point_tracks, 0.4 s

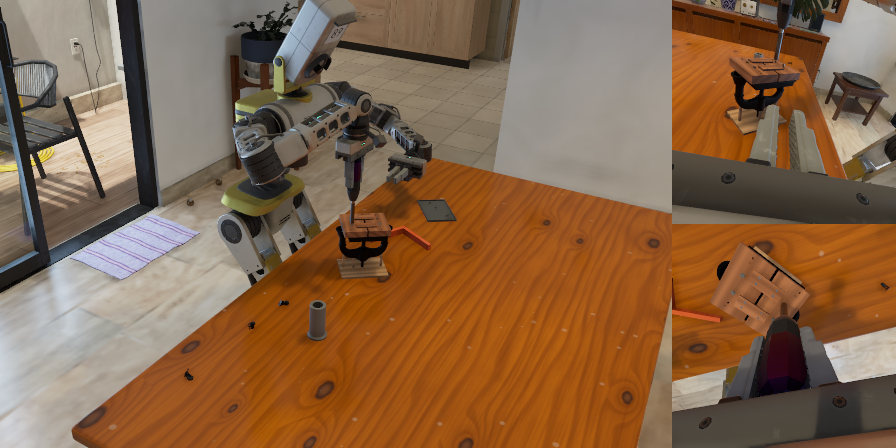R 46 -113 1721, -2 88 47, -55 38 -74, 32. L 171 -136 1994, -52 46 -72, -86 -25 45, 12. Base. Camera 993, 3 -88 -47
0: (354.4, 135.6, 1.664)
1: (358.0, 175.9, 1.740)
2: (347.3, 182.7, 1.702)
10: (409.4, 161.8, 2.081)
11: (387.3, 176.4, 2.002)
12: (396.8, 178.8, 1.987)
base: (0.000, 0.000, 0.000)

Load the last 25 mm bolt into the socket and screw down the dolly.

0: (354.5, 137.7, 1.666)
1: (356.9, 178.5, 1.739)
2: (348.4, 184.0, 1.708)
10: (409.5, 161.9, 2.081)
11: (387.4, 176.6, 2.001)
12: (396.9, 178.9, 1.987)
